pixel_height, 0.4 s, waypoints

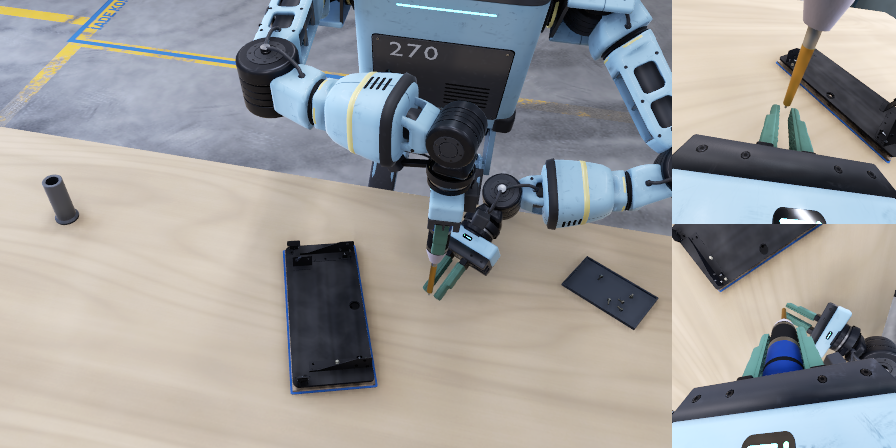R 169 750 688, 1 100 0, 16 -1 99, 35. L 181 901 700, -60 48 -64, -73 0 68, 14. Base. Camera 959, 0 72 69, 100 -1 0

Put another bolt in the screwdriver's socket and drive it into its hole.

R439230222500500500490 L437285058500500500500 B500500500
